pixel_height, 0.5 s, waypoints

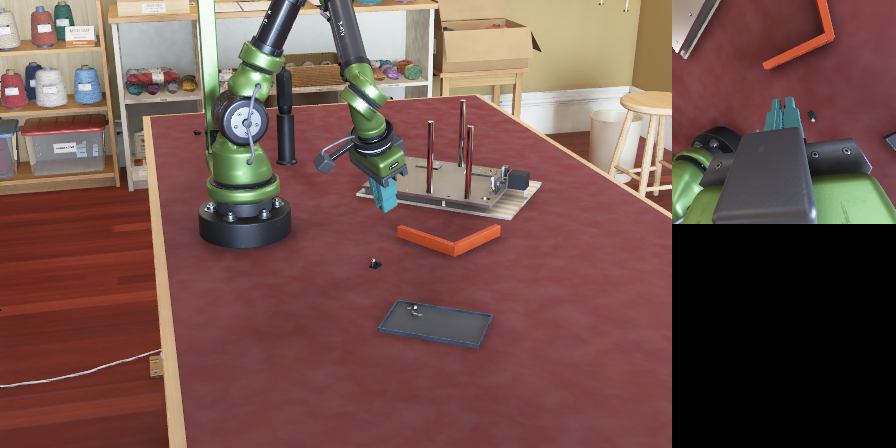R 77 516 1400, 18 91 38, 56 22 -80, 6. Camera 617, 0 37 93, 100 1 0

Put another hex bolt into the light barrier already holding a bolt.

R379211084450473540499
